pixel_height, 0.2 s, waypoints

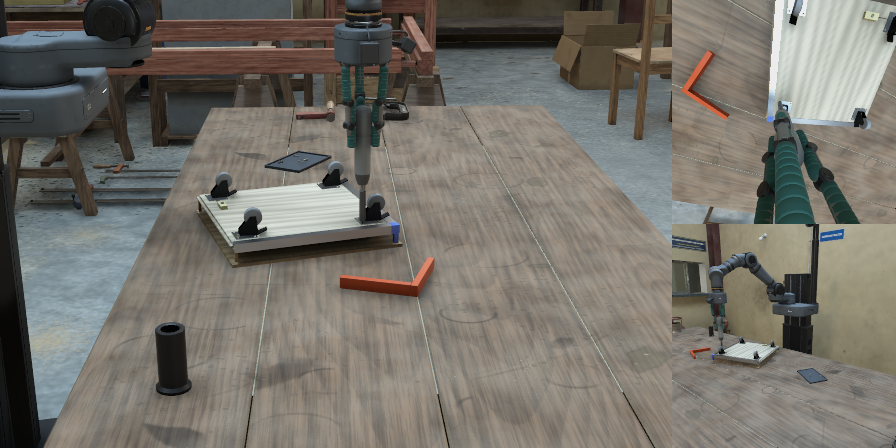R 44 445 1747, -1 100 1, -93 -1 38, 33. Base. Camera 649, 0 33 94, 100 1 0

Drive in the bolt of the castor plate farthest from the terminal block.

R361136205500500501486
